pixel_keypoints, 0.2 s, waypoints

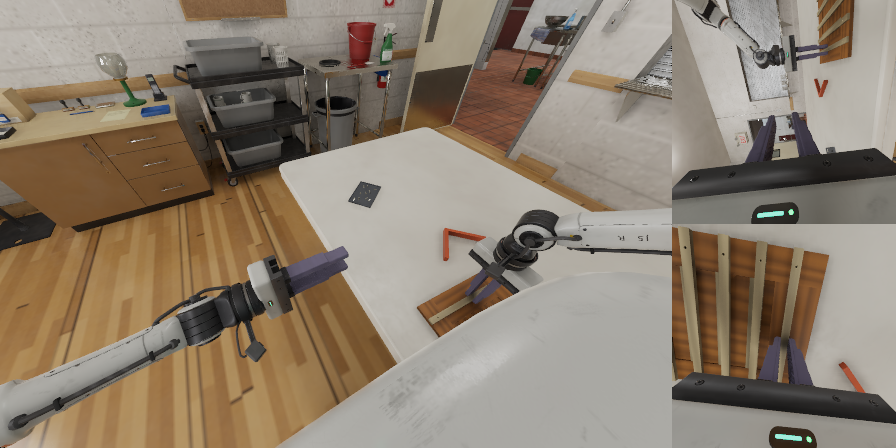R 373 190 602, 0 69 72, -44 -65 62, 13. L 9 72 453, 88 -33 33, 0 70 71, 30. Base. Head -28 46. Camera 592, 0 -69 -72

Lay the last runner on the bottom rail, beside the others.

R659569505639610511633600497 L447589500
